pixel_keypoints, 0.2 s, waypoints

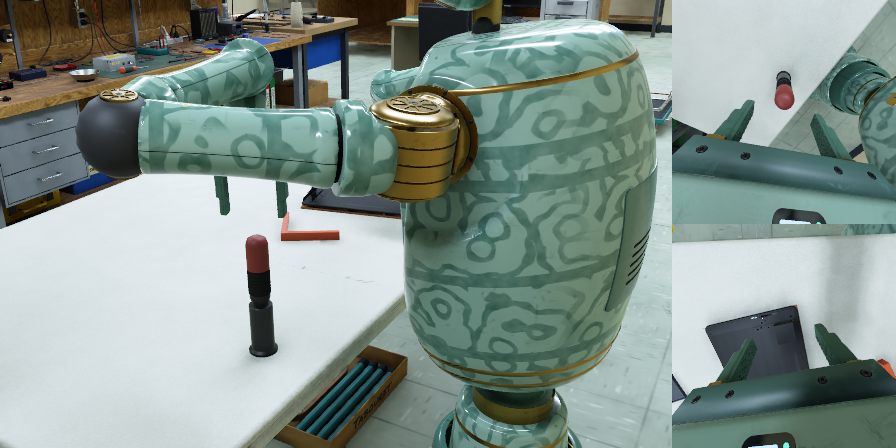R 171 -117 1692, 26 92 30, -32 37 -87, 82. L -127 -26 1091, 3 92 40, 98 5 -17, 80. Base. Camera 648, -2 -92 -38

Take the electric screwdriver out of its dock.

R559353500 L413362498449479496387473497
